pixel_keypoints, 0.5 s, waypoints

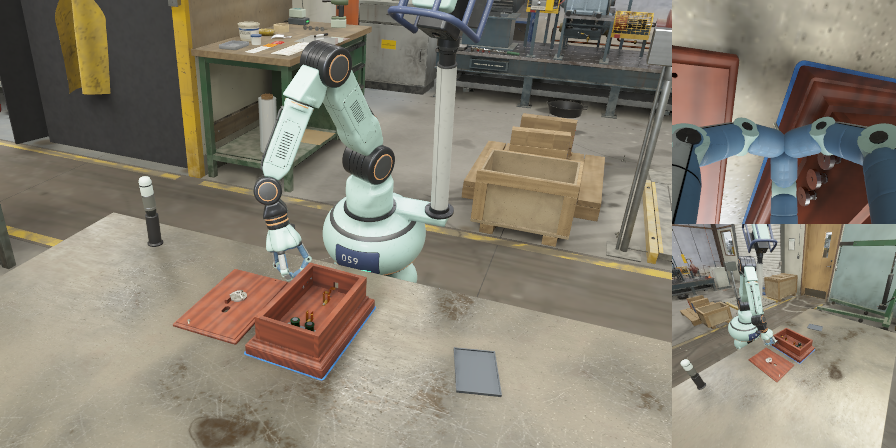R -112 146 1606, 25 94 24, 73 -2 -68, 0, tips 0 -8 133, 7 4 132, -7 4 132. Base. Camera 907, 2 -89 -45

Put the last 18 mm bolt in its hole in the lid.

R446522502456584503461584503t500505496i493496495m507496495
